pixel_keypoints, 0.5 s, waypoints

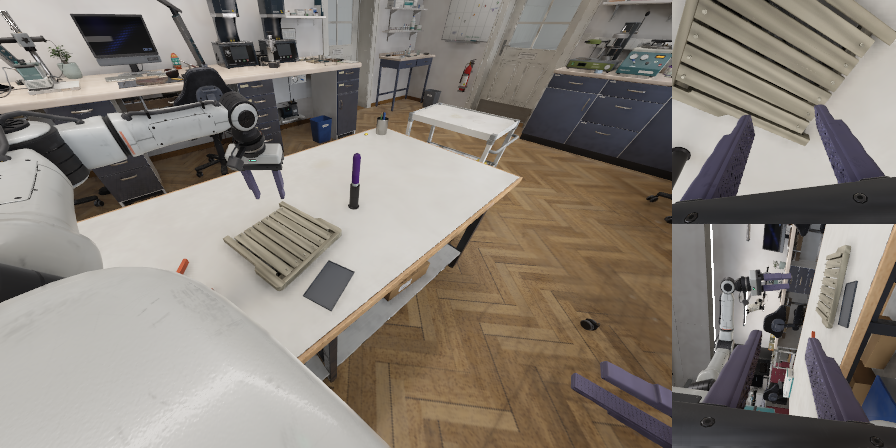R 368 220 314, -78 -42 47, 1 74 67, 46. L -201 -91 680, 0 54 84, -100 0 0, 64. Base. Head 38 42. Camera 1354, 0 -74 -67

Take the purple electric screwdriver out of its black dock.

R903895385815769419771782430 L442406510438450512464452506 B500500382 E501500
